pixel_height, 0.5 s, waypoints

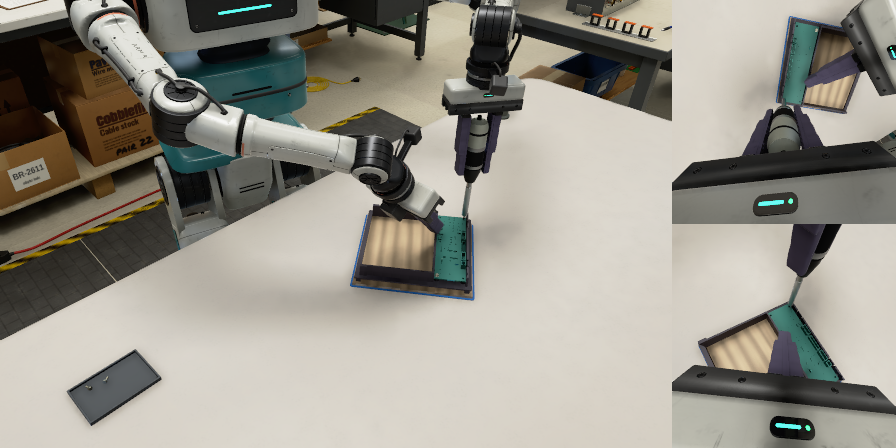R 179 665 860, 50 78 37, 66 -6 -75, 0. L 246 566 911, 0 100 -1, -99 0 -14, 37. Base. Camera 718, -1 61 79, 100 1 0

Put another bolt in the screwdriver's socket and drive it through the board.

R433226048500500501501 L470167149500500500484
